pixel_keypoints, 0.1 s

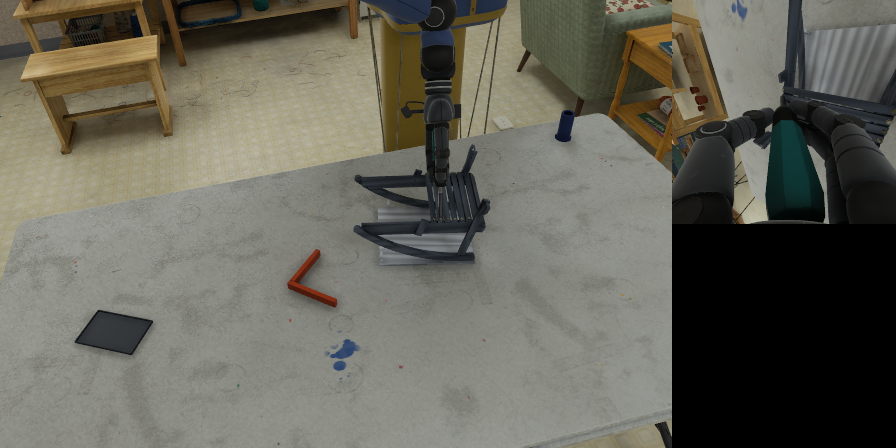R 239 -118 1338, 4 99 16, 7 -16 98, 18, tips 0 -23 176, 15 16 178, -15 19 177. Base. Camera 1038, -7 -75 -66

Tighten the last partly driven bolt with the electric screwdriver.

R601341499603421504601419493t500521491i500482492m500483493 B500500500
